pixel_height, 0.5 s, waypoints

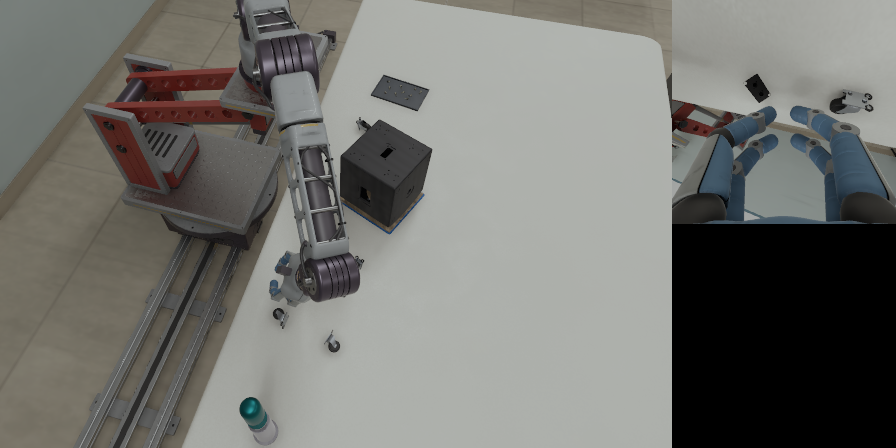R -109 941 466, -40 83 39, -28 29 -91, 14, tips 18 -15 147, 18 15 146, -18 15 146, -18 -15 146. Base. Camera 1001, 0 84 54, 100 0 0

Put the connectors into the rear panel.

R290271056499572525501t500500500i500500500m500500500r500500500
